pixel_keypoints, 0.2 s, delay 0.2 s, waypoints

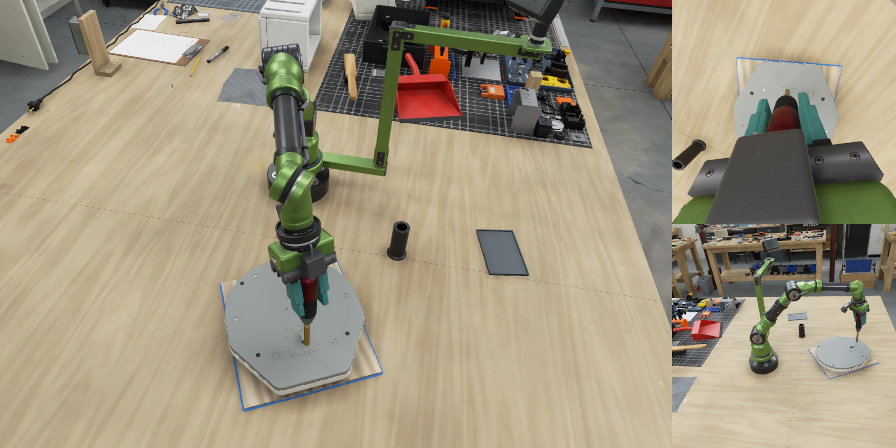R -44 129 830, 9 85 53, -85 34 -40, 35. Camera 896, 5 -71 -70

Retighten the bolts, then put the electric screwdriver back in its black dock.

R463533514484610512461627516
